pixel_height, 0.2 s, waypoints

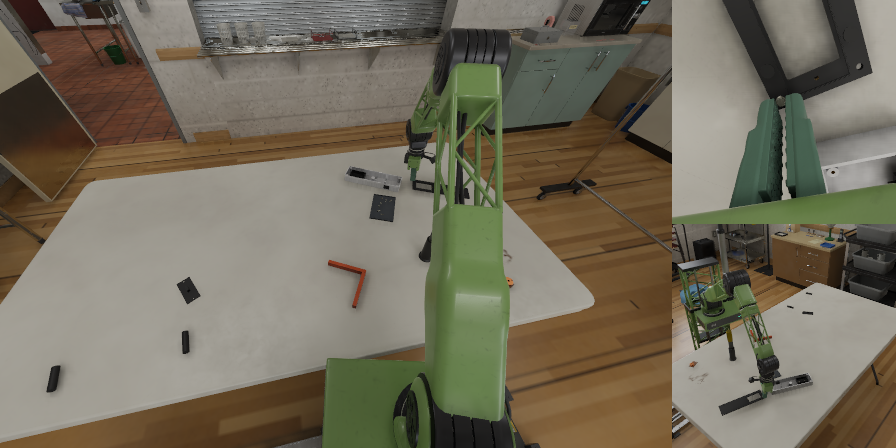R 354 731 932, 11 99 -6, -35 -2 -93, 6. Base. Head 2 48. Camera 747, 0 74 67, 100 0 0

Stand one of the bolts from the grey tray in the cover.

R412180014501500500514 B500500500
